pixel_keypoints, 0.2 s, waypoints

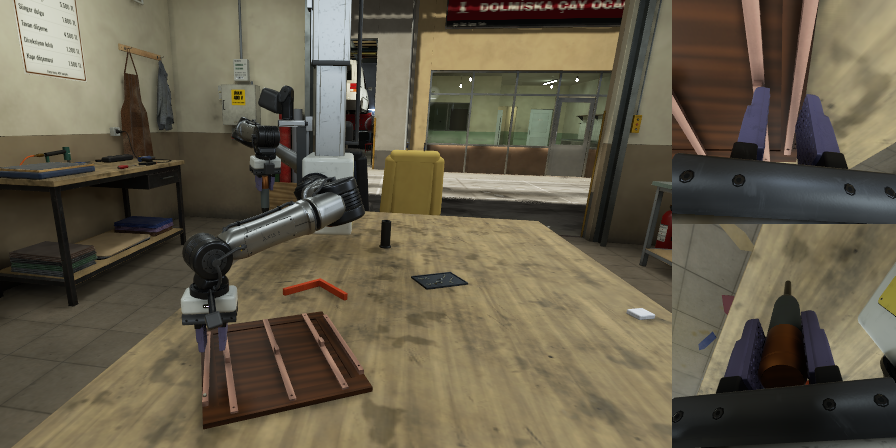R -250 -133 1349, -12 90 42, 87 -11 48, 30. L -237 225 742, -2 97 25, -98 2 -18, 26. Base. Camera 1235, 2 -97 -25

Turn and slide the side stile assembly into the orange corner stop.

R429392500425442505431441494 L372590487 B500500500
